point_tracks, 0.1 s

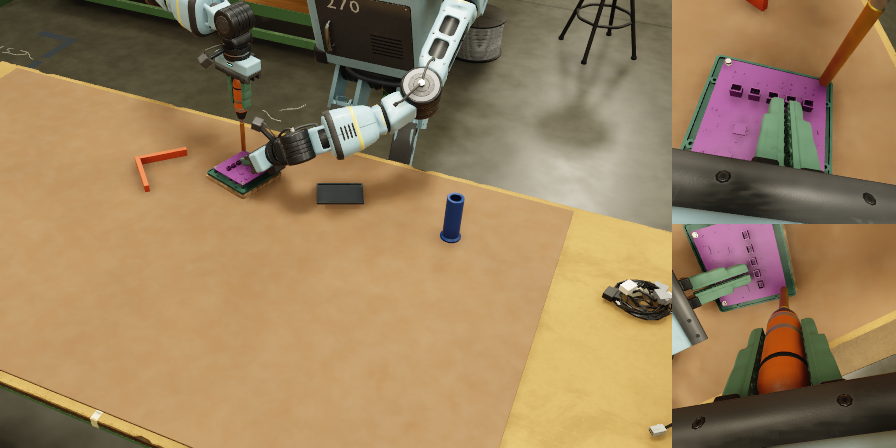R -233 -301 1897, -2 77 64, -75 -43 50, 31. L -219 -159 1932, -63 7 77, 65 -48 58, 3. Base. Camera 1161, 2 -77 -64
0: (236.1, 54.5, 1.820)
1: (246.5, 102.9, 1.884)
2: (232.2, 95.5, 1.910)
10: (274.5, 151.8, 1.840)
11: (250.1, 156.8, 1.939)
12: (243.4, 160.9, 1.926)
base: (0.000, 0.000, 0.000)

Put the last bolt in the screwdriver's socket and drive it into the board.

0: (236.3, 56.0, 1.823)
1: (242.3, 102.1, 1.894)
2: (236.6, 99.2, 1.904)
10: (274.7, 153.9, 1.844)
11: (250.7, 158.5, 1.944)
12: (243.0, 163.2, 1.928)
